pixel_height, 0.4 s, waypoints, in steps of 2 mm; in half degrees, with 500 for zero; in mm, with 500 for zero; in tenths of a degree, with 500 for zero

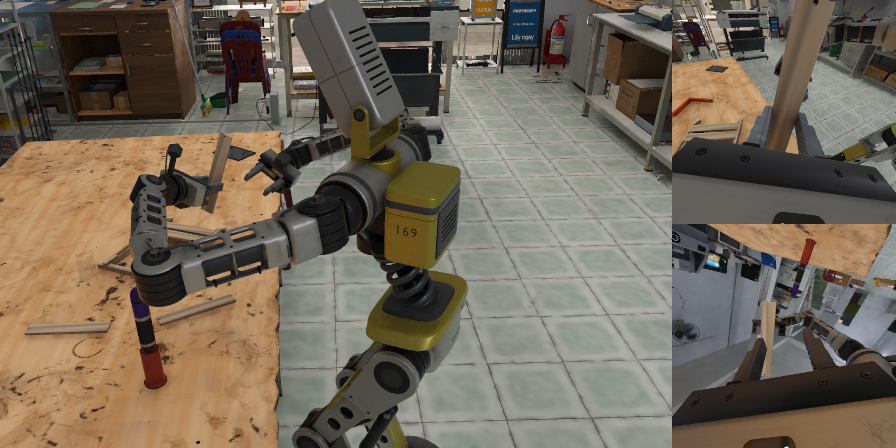R -214 654 1454, -47 2 -88, 77 51 -39, 52. L -306 598 1335, 44 30 85, 84 19 -50, 33. Base. Camera 1664, -1 47 88, 100 2 0

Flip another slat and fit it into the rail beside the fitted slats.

R249187506498500500500 L226195507532505511467 B500500500
